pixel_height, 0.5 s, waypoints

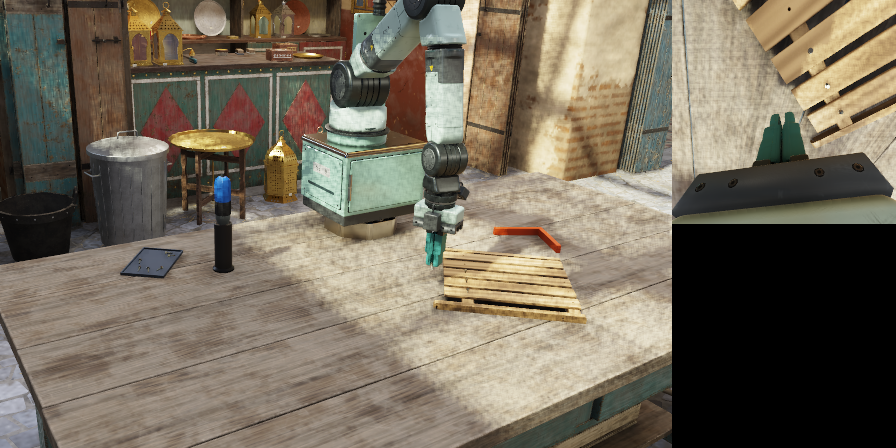R 238 577 1377, 0 100 0, 87 0 -50, 6. Camera 645, 2 35 94, 100 -4 0

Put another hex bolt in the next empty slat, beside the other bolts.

R461246068487500508494
